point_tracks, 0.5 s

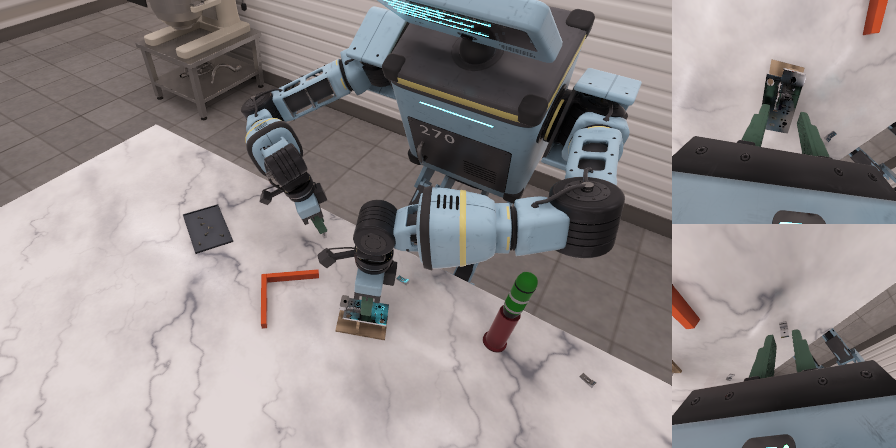R -39 0 1052, 32 60 73, -25 -69 68, 24. L 64 152 854, -2 70 71, 19 -70 69, 40. Base. Camera 798, 1 -70 -71
0: (300.9, 191.1, 0.964)
1: (321.4, 229.1, 1.037)
2: (317.4, 216.9, 1.067)
10: (371.6, 260.5, 0.768)
11: (369.0, 286.6, 0.874)
12: (364.9, 311.2, 0.833)
base: (0.000, 0.000, 0.000)

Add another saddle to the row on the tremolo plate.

10: (389.9, 242.5, 0.795)
11: (379.9, 270.7, 0.900)
12: (387.3, 292.6, 0.861)
